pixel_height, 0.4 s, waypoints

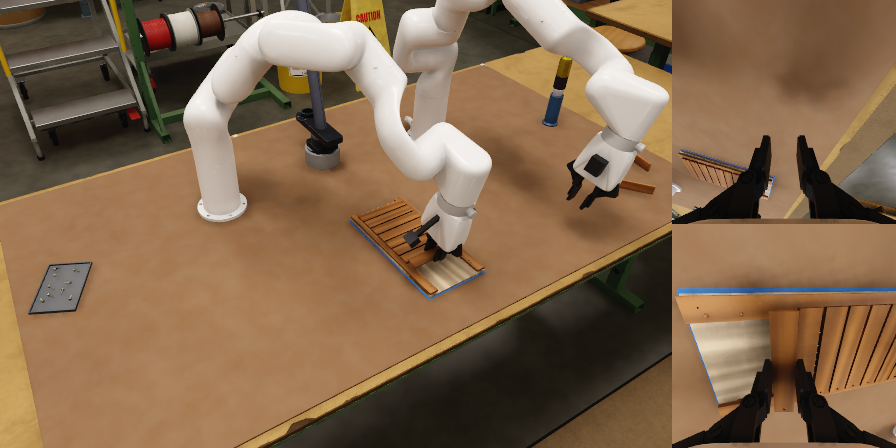R 218 848 948, -12 97 19, -52 -22 83, 24. L 561 787 1058, -24 97 4, 65 19 -73, 28. Camera 900, 0 64 77, 100 1 0

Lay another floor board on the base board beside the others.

R436246052500500500494 L607185098485566484500
